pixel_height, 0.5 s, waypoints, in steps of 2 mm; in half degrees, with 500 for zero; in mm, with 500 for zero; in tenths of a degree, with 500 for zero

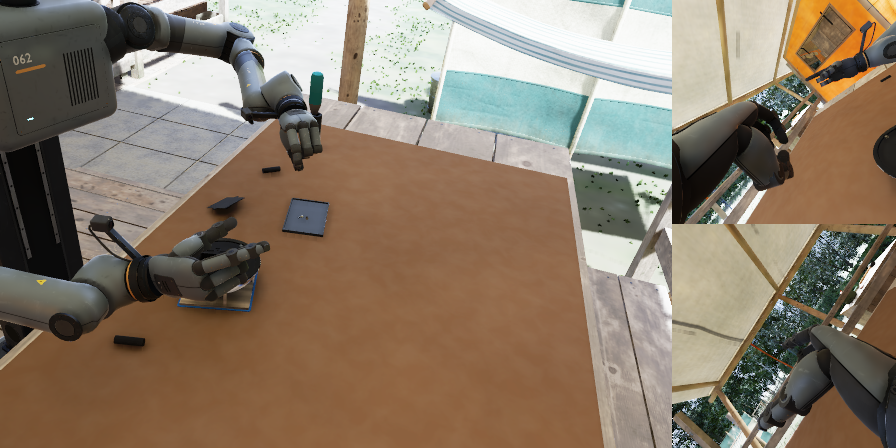R -81 443 615, 79 -28 54, 51 -19 -84, 71, tips 17 -13 122, 29 106 124, 6 44 75, -13 40 67. L -16 495 933, 27 75 -60, -17 65 74, 1, tips 17 -34 108, 25 -59 109, 6 -44 75, -13 -40 67. Base. Camera 1478, 6 55 83, 99 -10 0

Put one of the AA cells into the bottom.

R231233511517489549500t500500500i500500500m500500500r500500500 L300168492500500500499t500500500i500500500m500500500r500500500 B500500500
